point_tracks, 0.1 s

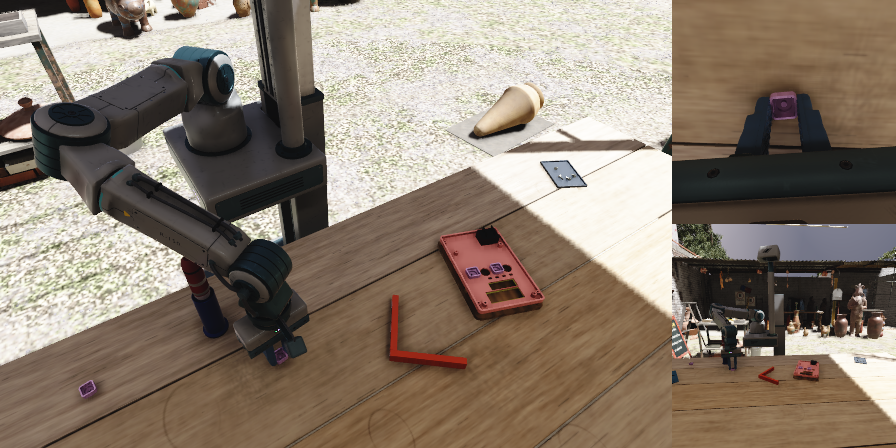R -100 227 726, 2 72 69, -79 44 -44, 22. Base. Camera 688, -2 -72 -69
0: (269.4, 312.5, 0.644)
1: (288.3, 344.9, 0.736)
2: (268.1, 358.6, 0.717)
base: (0.000, 0.000, 0.000)

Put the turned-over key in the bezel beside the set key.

0: (271.0, 304.3, 0.631)
1: (288.6, 339.1, 0.722)
2: (271.0, 351.1, 0.706)
